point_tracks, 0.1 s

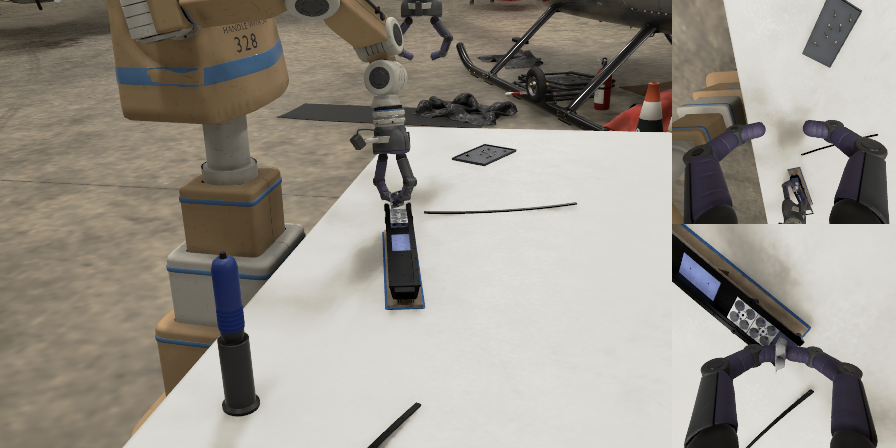R 113 -38 1419, 9 99 13, -51 -7 86, 2, tips 0 -10 130, 0 9 130. L 197 -375 1717, 5 93 37, 95 6 -29, 39, tips 0 28 130, 0 -27 131. Base. Camera 558, -6 -93 -37
0: (389.7, 139.4, 1.403)
1: (398.0, 203.2, 1.409)
2: (391.2, 202.6, 1.428)
3: (0.000, -0.010, 0.130)
4: (0.000, 0.009, 0.130)
10: (420.5, 5.3, 1.673)
11: (433.8, 59.5, 1.709)
12: (408.3, 59.5, 1.726)
13: (0.000, 0.028, 0.130)
14: (0.000, -0.027, 0.131)
base: (0.000, 0.000, 0.000)

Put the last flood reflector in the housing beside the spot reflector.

0: (391.5, 140.4, 1.402)
1: (397.2, 204.5, 1.408)
2: (391.9, 203.7, 1.427)
4: (0.000, 0.008, 0.130)
10: (420.6, 5.3, 1.673)
11: (433.9, 59.5, 1.709)
12: (408.3, 59.5, 1.726)
14: (0.000, -0.028, 0.131)
